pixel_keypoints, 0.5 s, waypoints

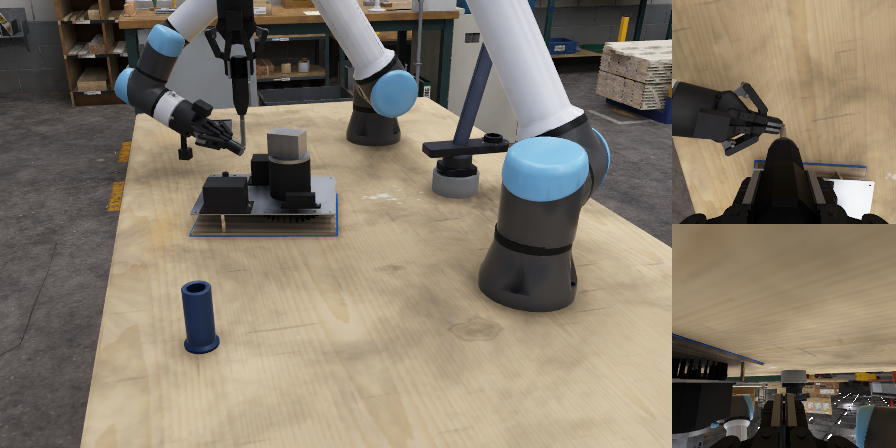R -233 -177 1443, 86 50 -1, 25 -41 88, 2. L -209 -340 1361, 0 90 43, 100 -3 5, 34. Camera 510, 0 -91 -41

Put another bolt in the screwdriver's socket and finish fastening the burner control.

R353344500395385498400380502 L399176499413263500393263500
